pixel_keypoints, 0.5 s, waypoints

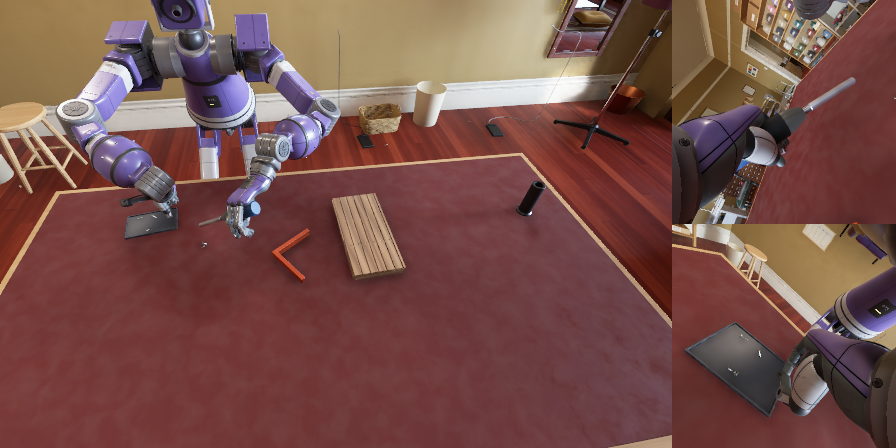R -513 -32 1056, -2 69 73, -42 -67 61, 0, tips 18 41 106, 19 54 107, 6 45 63, -10 44 55. L -223 17 865, 9 96 28, 65 -27 71, 0, tips 19 -65 114, 22 -73 125, 5 -44 121, -12 -63 120. Base. Camera 789, 2 -68 -73

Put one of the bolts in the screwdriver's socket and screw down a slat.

R321440493333489489335479497t500504498i501495497m500500500r500500500 L404438499415506499408509499t502485489i499506499m500503499r500500500 B500500500
